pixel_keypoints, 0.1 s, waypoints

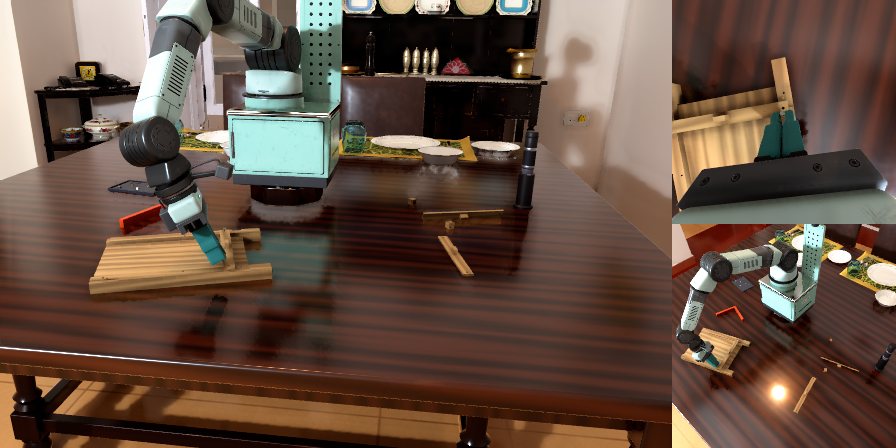R -213 54 994, 40 83 39, 22 32 -92, 6. Camera 429, 1 -94 -33

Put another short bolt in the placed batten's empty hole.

R351461503384543500384550506
